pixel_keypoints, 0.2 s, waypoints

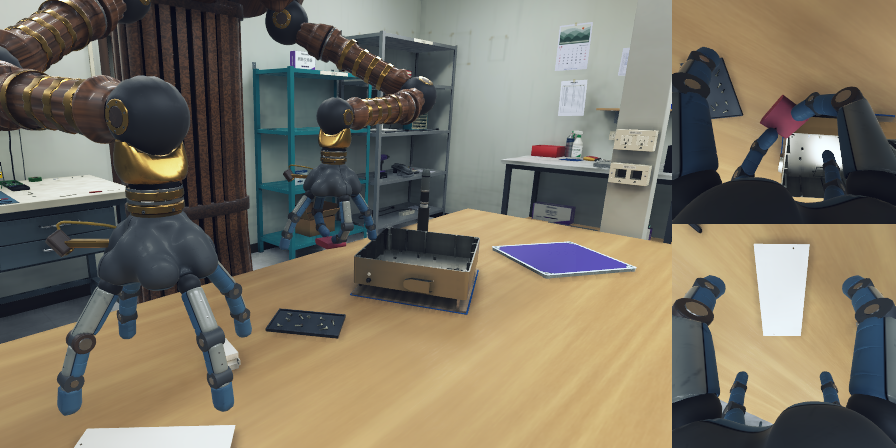R -201 160 550, -2 97 25, 66 -18 73, 195, tips 0 -110 179, 109 0 179, 0 109 179, -109 0 179. L -13 36 1076, -4 97 25, -47 -24 85, 34, tips 0 27 163, 116 0 177, 0 -27 163, -115 0 177. Base. Camera 1198, 1 -97 -25

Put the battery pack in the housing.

R326556500t500500500r500500500 L518448506512518503518525513t500496498i500500500m500507496 B500500500
